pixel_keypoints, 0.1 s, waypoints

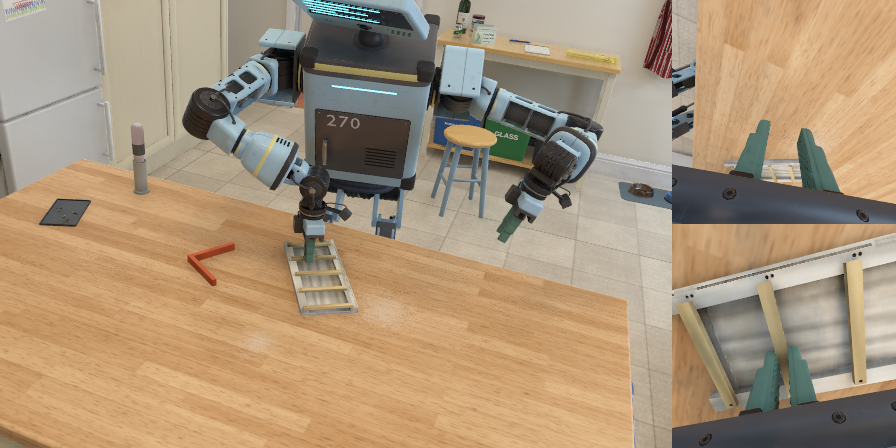R -71 82 1652, -9 87 48, 20 49 -85, 11. L 395 21 1503, -42 77 48, -17 46 -87, 30. Base. Camera 1665, 8 -87 -48

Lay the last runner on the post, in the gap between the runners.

R475486500470539505474554496 B500500500
